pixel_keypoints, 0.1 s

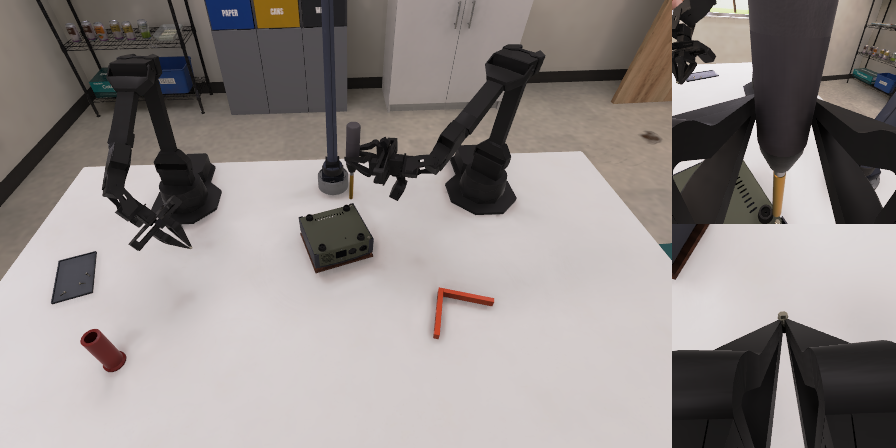R -369 53 937, 64 63 43, -50 77 -38, 2. L 39 -172 957, -94 -15 31, 32 -68 66, 35. Camera 810, -2 -70 -71

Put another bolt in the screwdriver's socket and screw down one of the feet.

R325488499370526496367534498 L561404500516391497512405504
